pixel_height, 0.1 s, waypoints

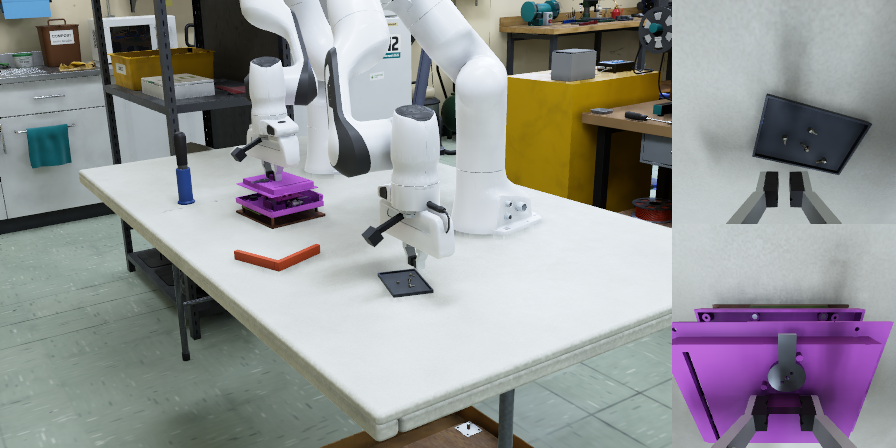R -176 449 1818, 0 100 0, -58 0 82, 25. L 130 499 1306, 0 100 0, -47 0 88, 9. Camera 555, -1 31 95, 100 4 0

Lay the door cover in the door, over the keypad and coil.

R273175101500500500476 L415259057499502500501
